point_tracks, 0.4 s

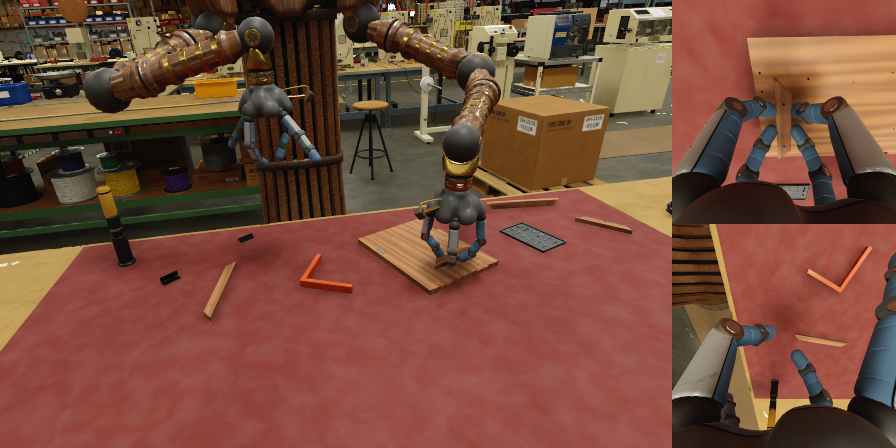R -166 -173 1057, 6 89 45, -58 39 -71, 39, tips 0 -29 178, 146 0 157, 0 29 178, -146 0 158. L 287 75 1018, 5 89 46, -96 -8 26, 31, tips 0 25 178, 26 -1 178, 1 -26 178, -26 1 178. Base. Camera 589, -5 -89 -44
0: (264.5, 108.6, 1.003)
1: (278.5, 152.8, 1.078)
2: (262.6, 159.2, 1.036)
3: (0.000, -0.029, 0.178)
4: (0.146, 0.000, 0.157)
5: (0.000, 0.029, 0.178)
6: (-0.146, 0.000, 0.158)
10: (454.7, 209.7, 0.964)
11: (439.9, 252.3, 1.025)
12: (461.4, 254.4, 1.012)
13: (0.000, 0.025, 0.178)
14: (0.026, -0.001, 0.178)
15: (0.001, -0.026, 0.178)
16: (-0.026, 0.001, 0.178)
base: (0.000, 0.000, 0.000)

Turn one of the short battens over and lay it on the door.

0: (264.6, 108.6, 1.003)
1: (278.5, 152.8, 1.078)
2: (262.6, 159.2, 1.036)
6: (-0.146, 0.000, 0.157)
10: (453.9, 214.5, 0.968)
11: (442.4, 256.9, 1.028)
12: (457.5, 258.4, 1.018)
13: (0.001, 0.020, 0.176)
14: (0.018, 0.005, 0.174)
15: (-0.004, -0.019, 0.175)
16: (-0.019, -0.005, 0.175)
base: (0.000, 0.000, -0.001)
